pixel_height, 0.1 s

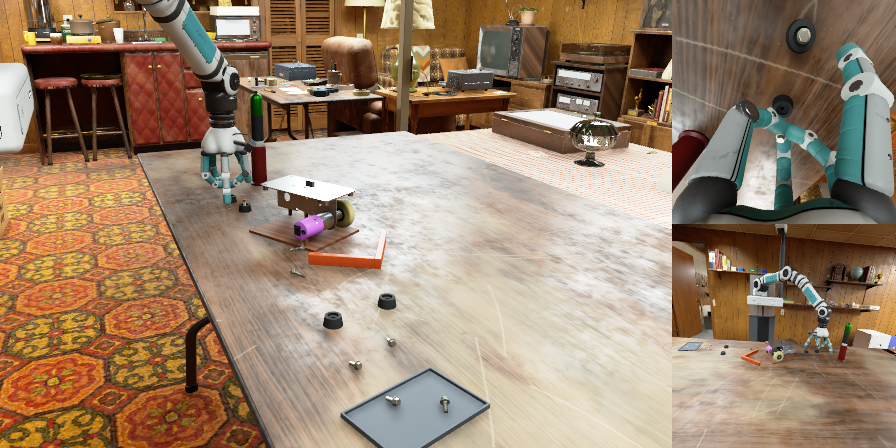R -262 405 1345, -1 100 0, -99 -1 12, 0, tips 0 -6 133, 89 -29 145, 5 5 132, -6 8 133, -89 -29 145. Base. Camera 437, 0 35 94, 100 0 0

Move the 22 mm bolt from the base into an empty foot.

R226188031t500515486i501500500m494491492r508484485l500500500 B500500500
